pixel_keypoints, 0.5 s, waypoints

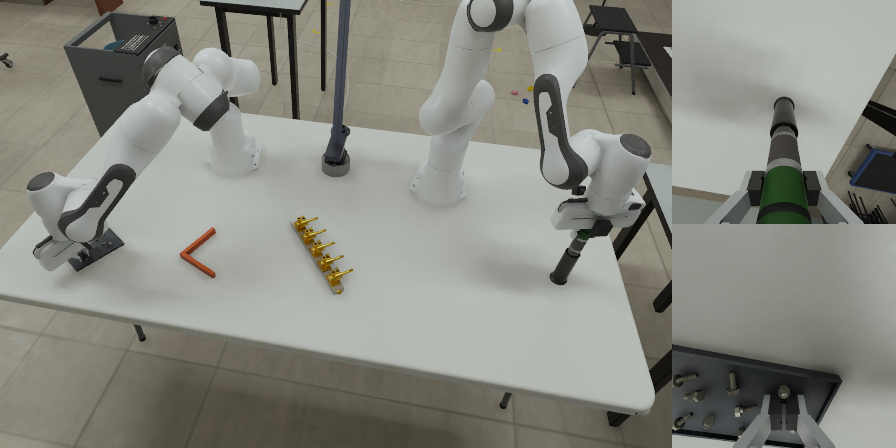R -730 90 1369, -2 70 72, -52 61 -60, 3. L 638 24 1225, -2 69 72, 100 -4 7, 31. Camera 1075, 2 -70 -72

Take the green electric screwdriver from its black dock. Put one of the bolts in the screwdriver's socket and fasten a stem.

R229496491248538489244543493 L768453488752505488745505489
